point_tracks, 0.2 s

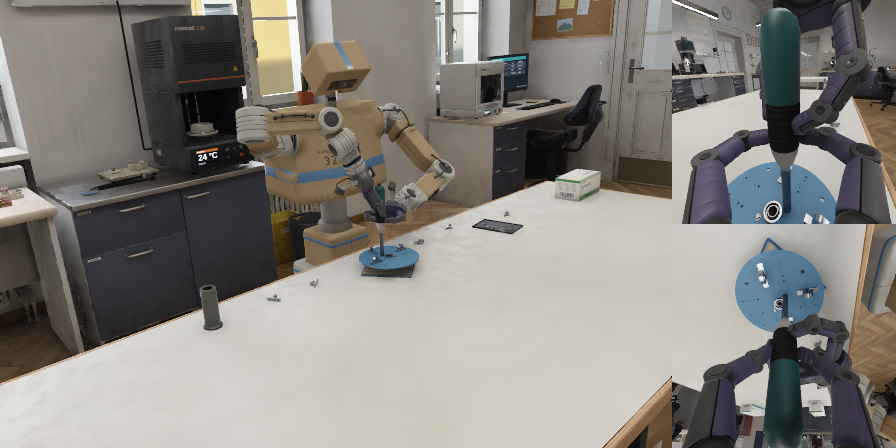R 127 -38 1601, 47 78 41, -33 -27 90, 24, tips 0 -20 145, 0 21 145. L 127 -9 1600, -43 30 -85, -90 -8 42, 24, tips 0 21 129, 0 -20 130. Base. Camera 643, -7 -95 -31
0: (360.0, 176.6, 1.552)
1: (381.6, 212.0, 1.581)
2: (375.6, 208.2, 1.621)
3: (0.000, -0.020, 0.145)
4: (0.000, 0.021, 0.145)
10: (392.2, 208.6, 1.702)
11: (371.3, 219.3, 1.609)
12: (385.4, 220.4, 1.590)
13: (0.000, 0.021, 0.129)
14: (0.000, -0.020, 0.130)
base: (0.000, 0.000, 0.000)

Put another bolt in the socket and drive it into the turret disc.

0: (360.0, 176.8, 1.552)
1: (380.6, 211.5, 1.588)
2: (376.6, 209.0, 1.614)
3: (0.000, 0.007, 0.132)
4: (0.000, -0.020, 0.122)
10: (392.1, 209.4, 1.704)
11: (373.5, 220.5, 1.608)
12: (382.9, 221.2, 1.595)
13: (0.000, 0.017, 0.127)
14: (0.000, -0.013, 0.127)
